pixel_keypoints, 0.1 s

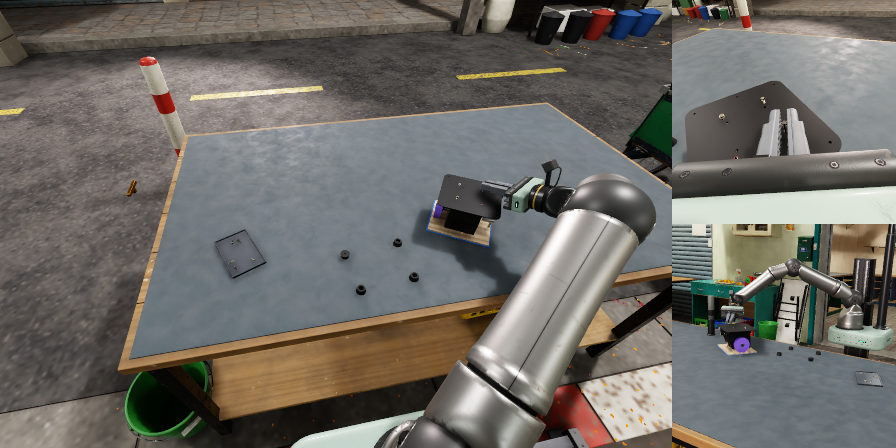R 426 -107 888, -62 -31 72, 76 -47 45, 6. Base. Camera 694, 0 -70 -71

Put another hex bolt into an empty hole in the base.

R696458499648444502652441497
